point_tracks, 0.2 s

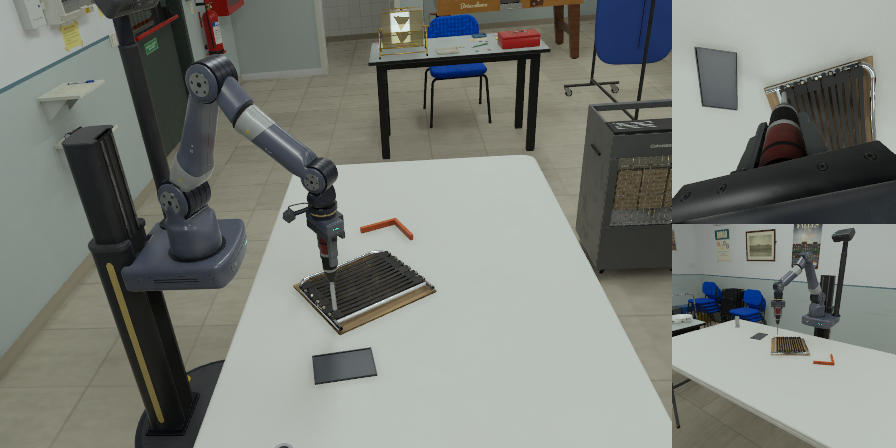R -18 84 1483, 9 87 48, -50 -37 78, 37. Base. Camera 986, -10 -87 -48
0: (322.9, 214.1, 1.425)
1: (333.5, 261.5, 1.460)
2: (322.3, 251.9, 1.505)
base: (0.000, 0.000, 0.000)

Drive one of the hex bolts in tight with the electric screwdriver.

0: (322.6, 213.5, 1.425)
1: (329.5, 257.8, 1.474)
2: (325.5, 254.4, 1.490)
base: (-0.011, 0.016, 0.000)
